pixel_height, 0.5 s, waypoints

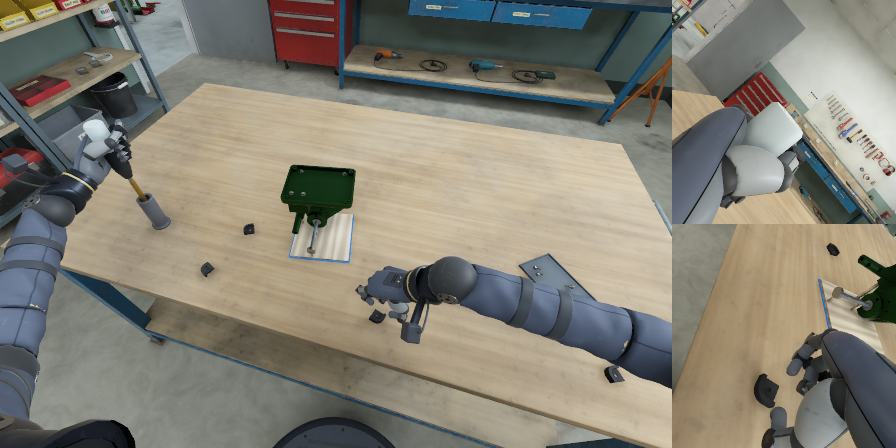R 98 611 268, 6 100 -4, -82 7 57, 22, tips 17 21 107, 16 73 108, 7 44 74, -10 41 66, -21 39 60. L -438 368 568, 84 -9 54, 55 15 -82, 0, tips 37 -65 102, 19 -35 73, 5 -33 72, -9 -28 68, -21 -28 66. Base. Head 7 50. Camera 637, 0 77 64, 100 0 0

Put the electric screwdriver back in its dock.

R381309026500500500501t500500500i500500500m500499500l500500500 L149156204500500501500t497495496i503491479m500488483r498484486l499489481 B500500500
